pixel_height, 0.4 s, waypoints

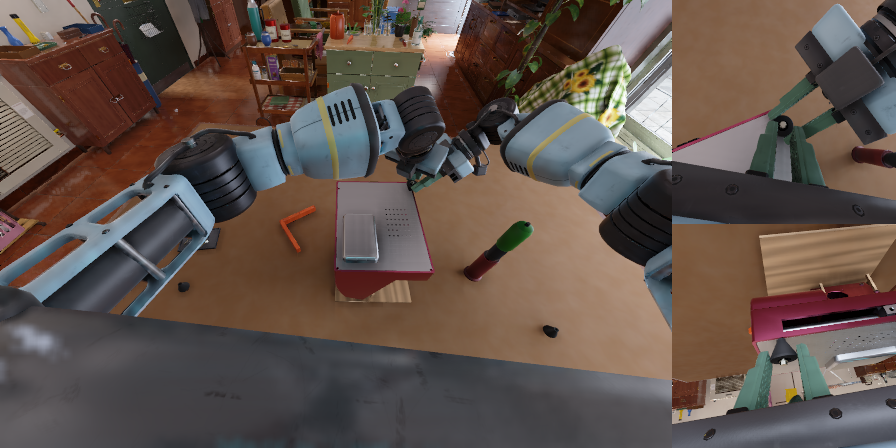R 204 397 439, -69 72 -10, 15 0 -99, 28. L 188 351 425, 32 84 44, 81 0 -59, 15. Base. Camera 605, 0 79 61, 100 0 0

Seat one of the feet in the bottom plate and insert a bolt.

R414182208500498501497 L413171254 B500500500
